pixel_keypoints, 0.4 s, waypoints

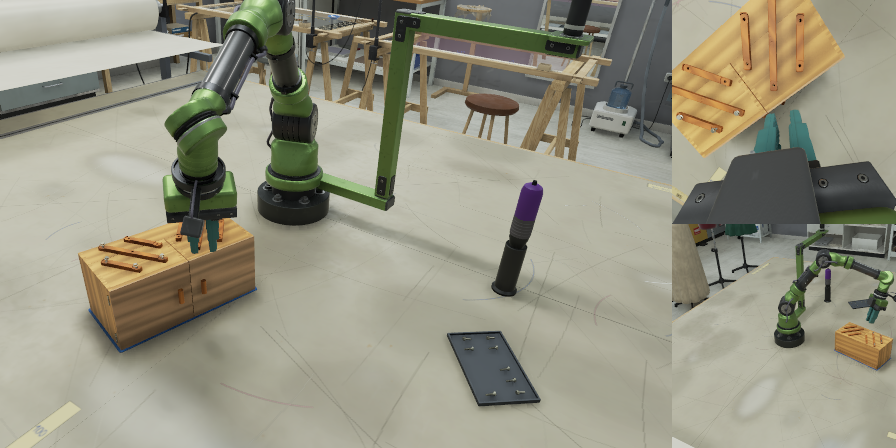R -204 26 779, -15 66 73, 95 -10 29, 16. Camera 1348, 6 -86 -51

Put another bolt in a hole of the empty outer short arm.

R484487525454574505474559523
